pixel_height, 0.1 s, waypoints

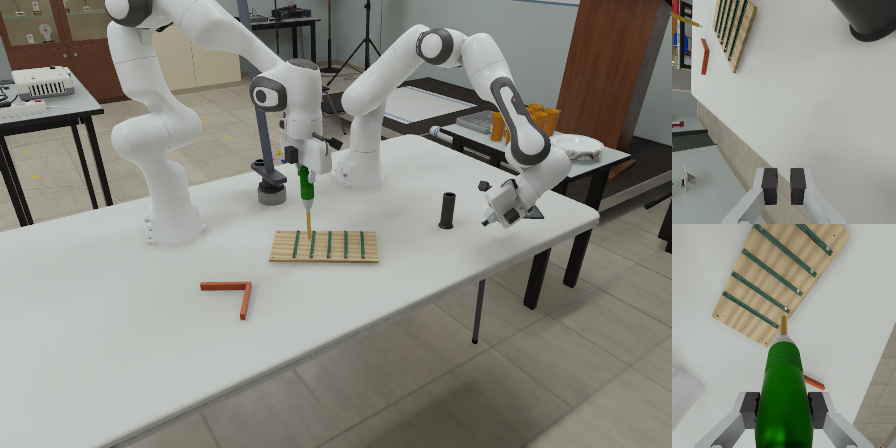R -77 520 1181, 0 100 -2, 55 -1 -83, 36. L 436 696 1253, -77 61 -18, 47 74 49, 10. Camera 786, 0 49 87, 100 0 0

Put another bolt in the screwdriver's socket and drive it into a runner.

R291180248501500501464 L495217086485518480501
